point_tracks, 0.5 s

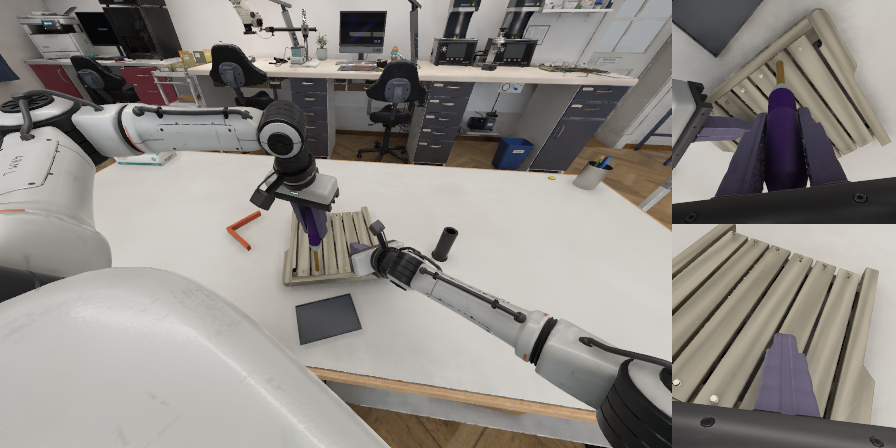R 56 69 674, -31 -8 95, 92 -26 28, 0. L -49 13 532, 10 57 82, -92 -26 29, 30. Base. Head 38 42. Camera 1307, 0 -74 -67
0: (372.1, 254.3, 0.560)
1: (350.5, 247.0, 0.671)
2: (356.5, 245.1, 0.677)
10: (303.5, 194.2, 0.434)
11: (305.1, 225.5, 0.539)
12: (323.9, 231.1, 0.524)
base: (0.000, 0.000, 0.000)
head: (0.670, 0.736)

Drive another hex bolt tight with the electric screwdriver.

0: (372.3, 255.9, 0.565)
1: (350.9, 248.9, 0.676)
2: (357.1, 246.9, 0.682)
10: (303.5, 196.5, 0.439)
11: (306.8, 227.7, 0.543)
12: (321.6, 232.2, 0.531)
head: (0.673, 0.736)
